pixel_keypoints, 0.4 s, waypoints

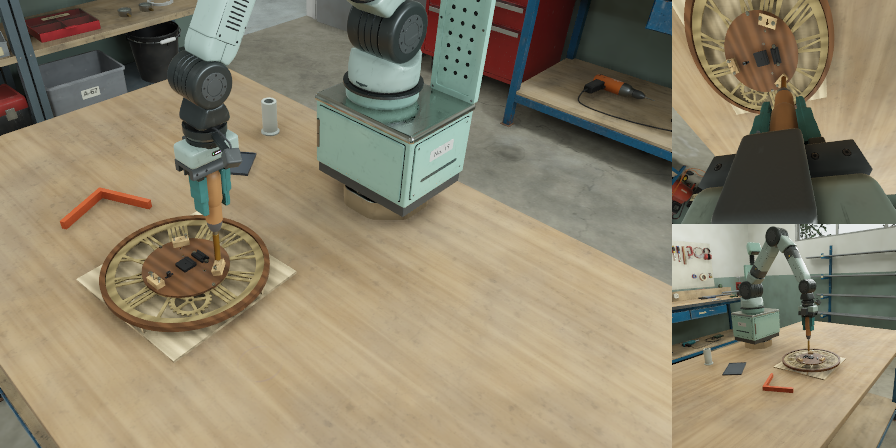R -212 -39 1035, -4 79 61, 69 -42 59, 34. Camera 791, 2 -79 -62

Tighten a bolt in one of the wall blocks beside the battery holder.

R371378503374472513384464493
